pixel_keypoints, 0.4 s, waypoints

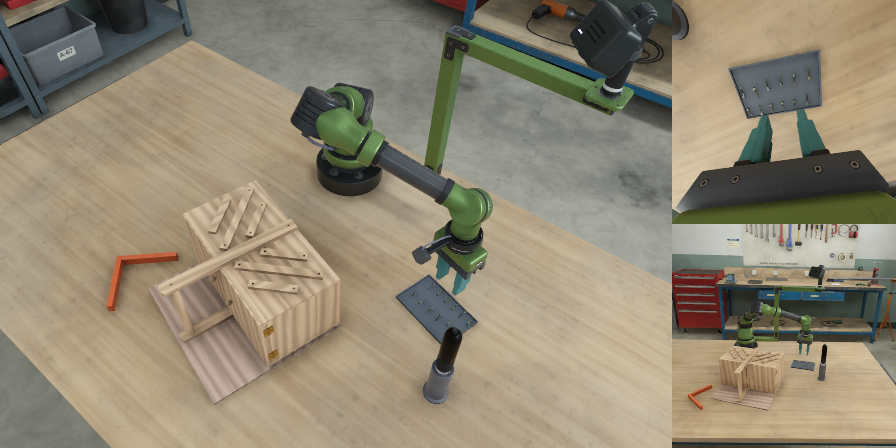R 231 112 1096, 1 65 76, -59 -61 53, 36. Camera 1745, 0 -65 -76

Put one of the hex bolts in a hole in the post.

R623526500622595502605570499
